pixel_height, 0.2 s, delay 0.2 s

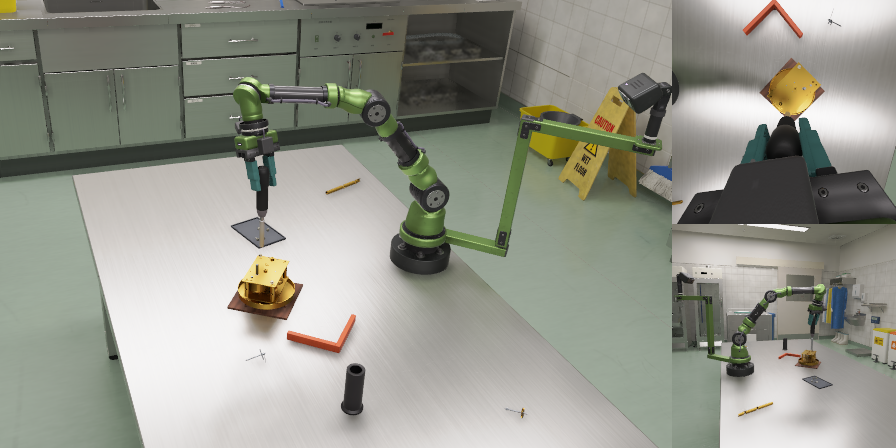R -124 778 1541, 19 96 -22, -75 0 -66, 36. Camera 1079, 3 50 87, 100 -7 0

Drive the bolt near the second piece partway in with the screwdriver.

R264184302500500500464
